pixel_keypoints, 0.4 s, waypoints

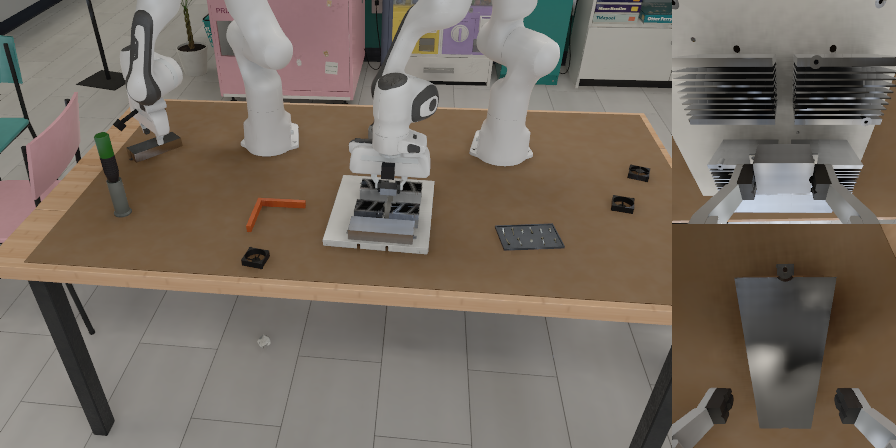R -574 -278 1922, 3 81 58, -63 -43 64, 80. L 137 -103 1574, 2 81 58, 98 9 -16, 41. Camera 939, -3 -81 -59

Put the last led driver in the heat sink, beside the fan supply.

R309314500324375501310359500 L553378501563441501542439500
